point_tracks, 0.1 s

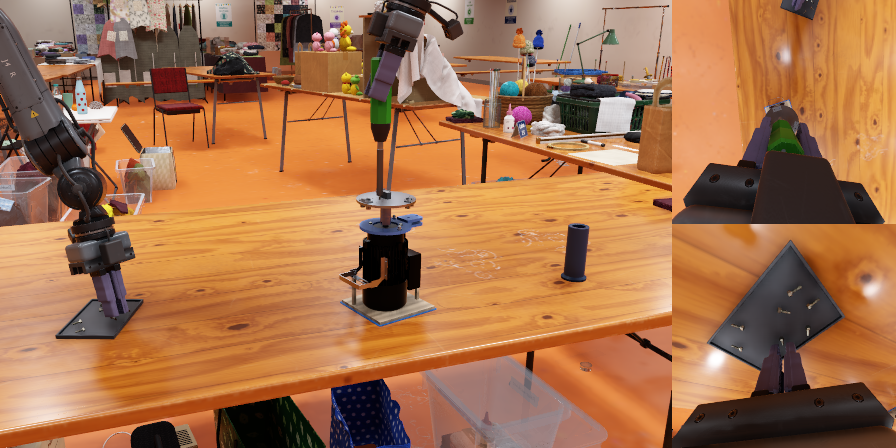R -373 142 1102, 21 97 13, 59 -23 77, 9. L 65 -214 1045, -33 91 24, -9 -28 96, 37. Base. Camera 1236, -1 -96 -29
0: (95.9, 238.6, 1.086)
1: (107.2, 309.9, 1.091)
2: (121.6, 304.2, 1.113)
10: (402.7, 16.2, 1.017)
11: (373.2, 88.5, 1.072)
12: (378.5, 91.5, 1.018)
base: (0.000, 0.000, 0.000)

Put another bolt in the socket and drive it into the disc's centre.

0: (96.4, 240.7, 1.087)
1: (107.5, 312.0, 1.091)
2: (122.2, 306.2, 1.114)
10: (403.0, 17.9, 1.017)
11: (375.2, 91.1, 1.055)
12: (377.0, 92.2, 1.036)
